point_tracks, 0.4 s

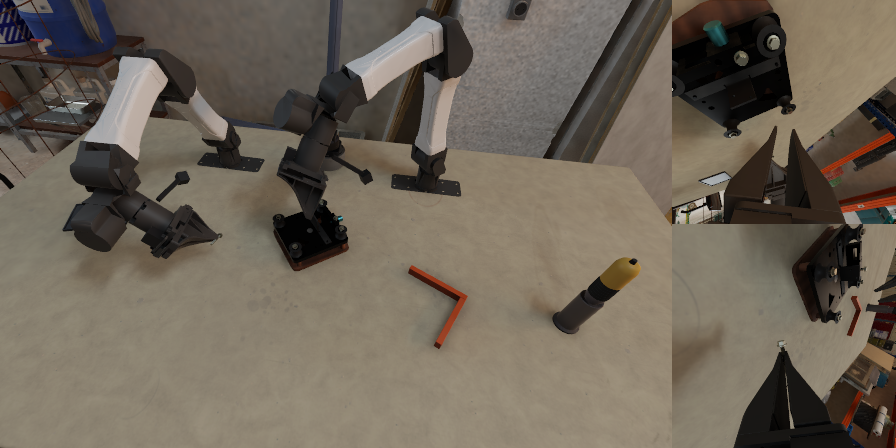R -268 25 713, 69 55 47, 72 -54 -43, 3. L -56 -24 704, -39 88 27, 11 33 -94, 17. Camera 618, 1 -69 -73
0: (159.3, 202.9, 0.657)
1: (208.5, 237.5, 0.718)
2: (214.5, 231.9, 0.708)
10: (330.5, 159.5, 0.672)
11: (309.2, 214.4, 0.687)
12: (308.6, 209.1, 0.722)

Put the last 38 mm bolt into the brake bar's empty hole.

0: (173.0, 206.2, 0.648)
1: (228.2, 234.1, 0.702)
2: (231.7, 229.7, 0.689)
10: (322.7, 159.1, 0.677)
11: (295.3, 211.5, 0.673)
12: (298.7, 209.7, 0.715)
